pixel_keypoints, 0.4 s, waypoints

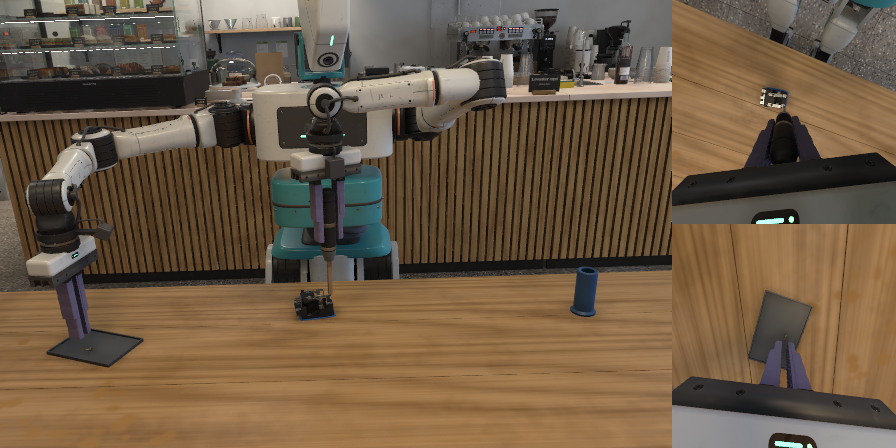R -481 198 1030, 4 94 33, -19 33 -92, 10. L -15 19 1088, 3 94 33, 88 -18 45, 31. Base. Camera 552, -4 -94 -33

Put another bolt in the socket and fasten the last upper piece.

R232568500250649503239663498 L489428501500513499482519503 B500500500
